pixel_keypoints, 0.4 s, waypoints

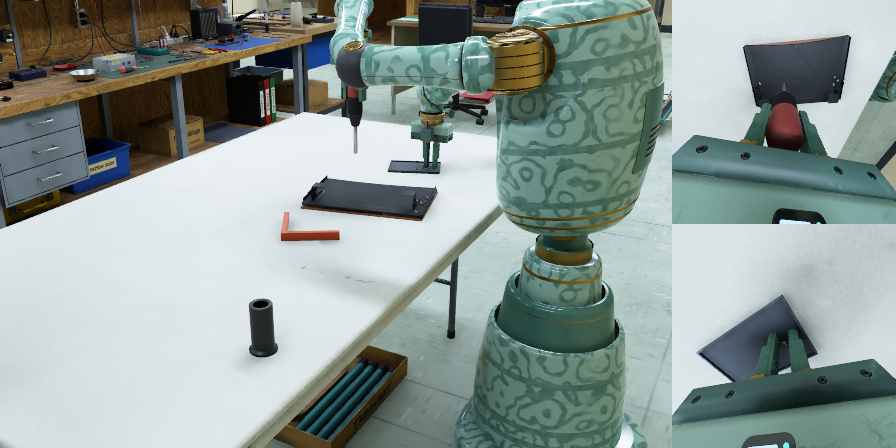R 274 -174 2055, 2 92 38, 87 17 -46, 15. L 46 -315 1739, 2 93 38, 81 21 -55, 36. Base. Camera 648, -2 -92 -38

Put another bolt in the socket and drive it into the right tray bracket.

R594348500589409499598410501 L517231500525308501510305498
